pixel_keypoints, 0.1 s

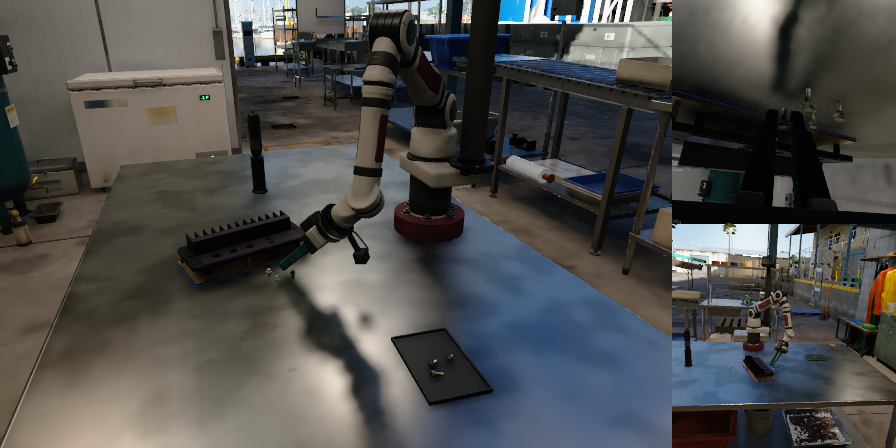R -98 78 967, -61 51 61, -48 37 -79, 11. Camera 480, -2 -92 -40

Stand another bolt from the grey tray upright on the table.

R486515502455553499448562504
